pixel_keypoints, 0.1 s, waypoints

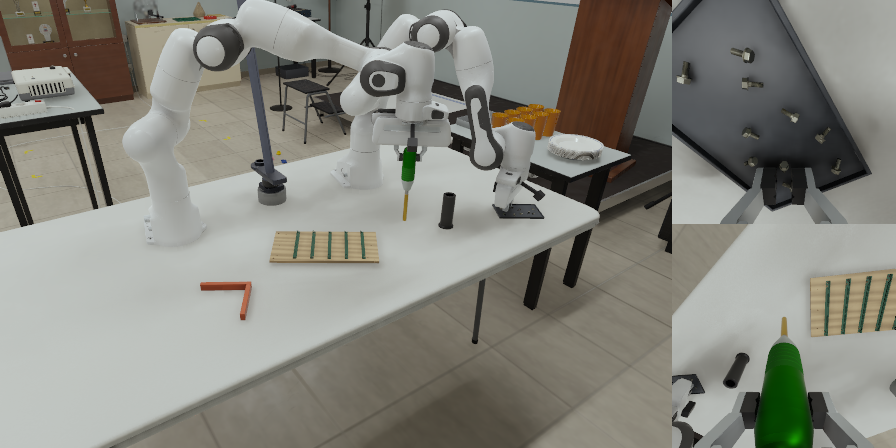R 195 -179 1301, 0 87 49, -99 -5 10, 36. L 581 -61 1667, 0 87 50, -57 41 -71, 11. Camera 786, 0 -87 -49

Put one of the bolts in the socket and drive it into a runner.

R575332500576397501568397498 L675423501667474500670469500
